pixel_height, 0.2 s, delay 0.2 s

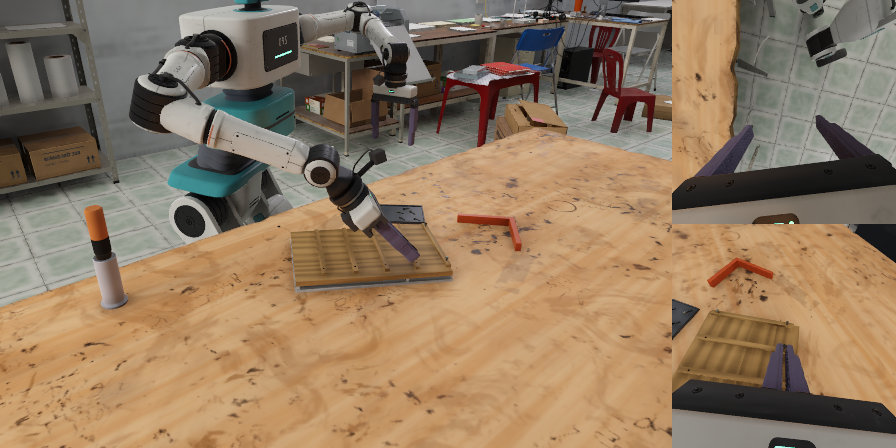R 146 526 905, 67 74 8, 14 -2 -99, 6. L 179 518 1612, 1 100 0, -84 0 55, 116. Base. Camera 580, 0 45 89, 100 0 0

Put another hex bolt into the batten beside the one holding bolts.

R409255047500500500494 B500500500
